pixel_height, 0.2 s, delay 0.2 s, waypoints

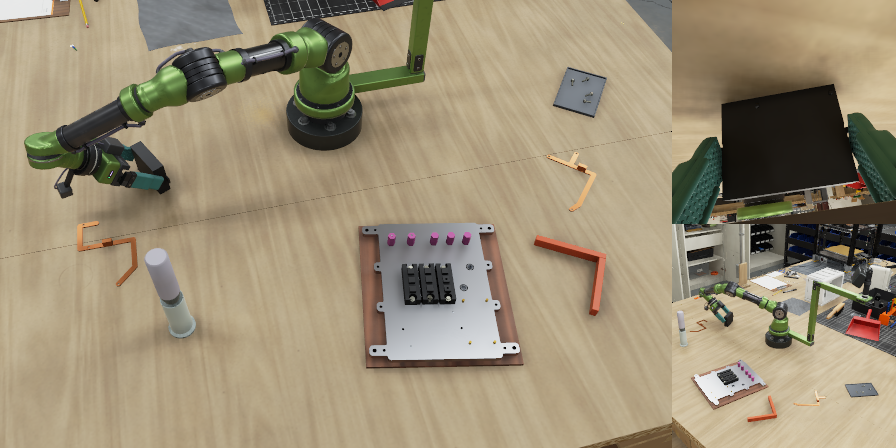R -391 986 895, 54 71 46, -65 0 76, 93. Camera 1033, 0 79 61, 100 0 0

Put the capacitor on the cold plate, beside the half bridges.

R142169039500499500460
